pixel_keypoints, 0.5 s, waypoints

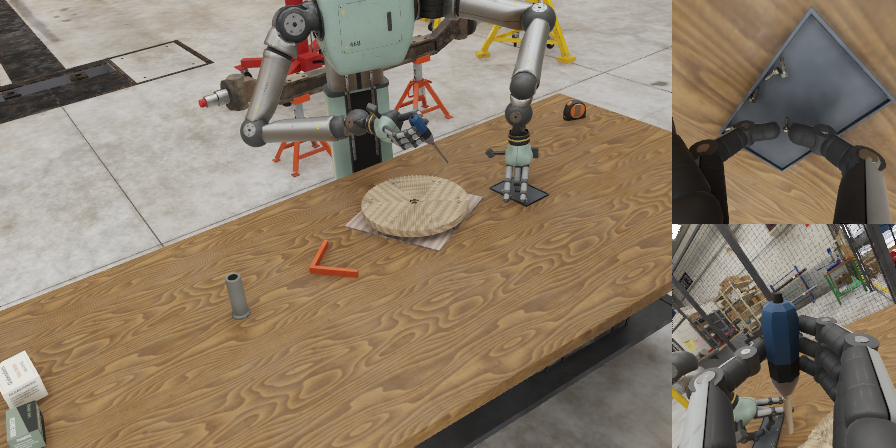R 224 -258 1786, 68 18 -71, -50 83 -26, 25, tips 0 -23 145, 23 19 147, 0 19 146, -23 19 146. L 548 -104 1971, 13 90 42, 38 -43 82, 7, tips 0 13 129, 23 -102 129, 0 -11 131, -23 -102 129. Base. Camera 1801, -11 -84 -53

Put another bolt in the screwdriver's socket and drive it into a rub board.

R549351500584350499578363501t500531486i500484495m500481493r500481493 L682393502683446504682453500t500500500i500500500m500500500r500500499 B500500500
